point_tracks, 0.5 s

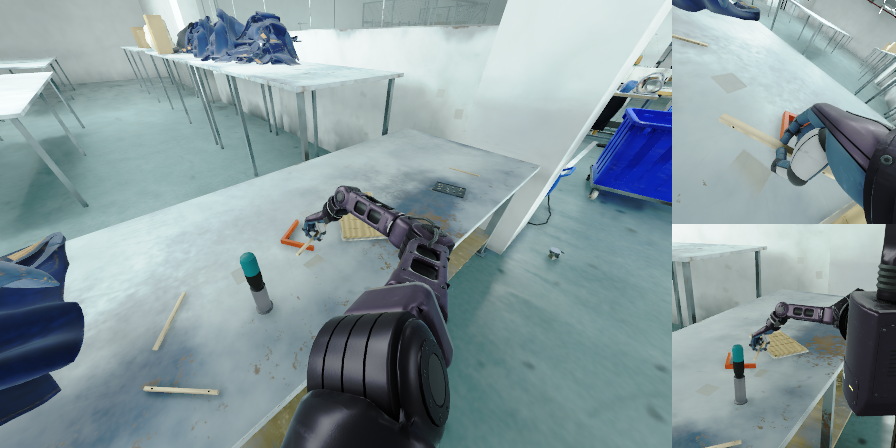R -76 51 757, -13 88 46, -83 -35 44, 1, tips 15 29 90, 16 47 92, 5 38 53, -8 36 47, -18 35 43. Base. Head -70 39. Camera 607, 0 -77 -63
0: (315.2, 205.0, 0.702)
1: (314.3, 239.6, 0.752)
2: (309.3, 237.2, 0.761)
3: (0.015, 0.029, 0.090)
4: (0.016, 0.047, 0.092)
5: (0.005, 0.038, 0.053)
6: (-0.008, 0.036, 0.047)
7: (-0.018, 0.035, 0.043)
base: (0.000, 0.000, 0.000)
head: (-1.230, 0.682)

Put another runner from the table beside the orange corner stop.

0: (317.4, 208.7, 0.700)
1: (313.2, 242.1, 0.755)
2: (310.2, 238.7, 0.768)
3: (0.017, 0.043, 0.083)
4: (0.018, 0.033, 0.082)
5: (0.005, 0.037, 0.053)
6: (-0.009, 0.036, 0.047)
head: (-1.228, 0.682)
